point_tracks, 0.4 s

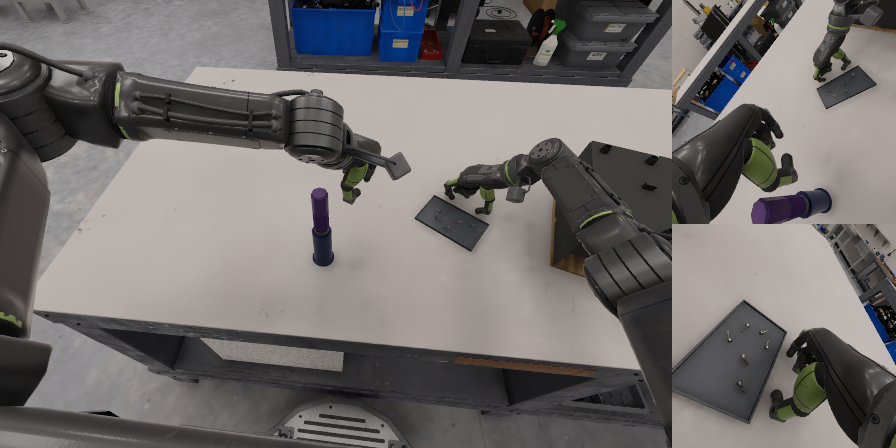R 319 -47 782, 0 61 79, -77 -51 39, 36, tips 15 11 112, 15 81 113, 6 44 74, -10 40 66, -21 39 59. L 44 -64 569, 2 58 81, -51 71 -49, 14, tips 17 -27 106, 17 -68 108, 6 -44 74, -10 -40 66, -22 -39 59. Base. Head 6 53. Camera 599, 0 -60 -80
0: (480.5, 168.6, 0.687)
1: (473.4, 209.9, 0.771)
2: (452.5, 198.9, 0.793)
3: (0.015, 0.011, 0.112)
4: (0.015, 0.081, 0.113)
5: (0.006, 0.044, 0.074)
6: (-0.010, 0.040, 0.066)
7: (-0.021, 0.039, 0.059)
10: (363.0, 134.5, 0.471)
11: (355.0, 194.2, 0.560)
12: (363.8, 181.9, 0.577)
13: (0.017, -0.027, 0.106)
14: (0.017, -0.068, 0.108)
15: (0.006, -0.044, 0.074)
16: (-0.010, -0.040, 0.066)
17: (-0.022, -0.039, 0.059)
base: (0.000, 0.000, 0.000)
head: (0.107, 0.922)

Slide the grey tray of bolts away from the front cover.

0: (477.4, 173.1, 0.686)
1: (471.0, 214.1, 0.770)
2: (449.8, 202.9, 0.793)
3: (0.014, 0.011, 0.112)
4: (0.015, 0.083, 0.114)
10: (363.2, 134.4, 0.472)
11: (355.1, 194.1, 0.561)
12: (363.9, 181.8, 0.578)
13: (0.017, -0.026, 0.106)
14: (0.017, -0.067, 0.108)
17: (-0.021, -0.039, 0.058)
